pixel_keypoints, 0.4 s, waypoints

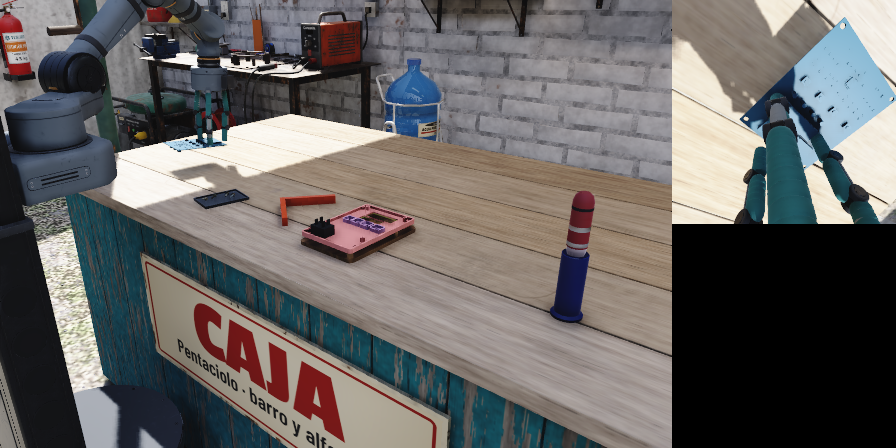R -359 -249 1655, -4 94 34, -82 17 -55, 64. Base. Camera 1242, -2 -92 -38

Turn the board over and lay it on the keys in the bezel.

R374305499388366498363370501
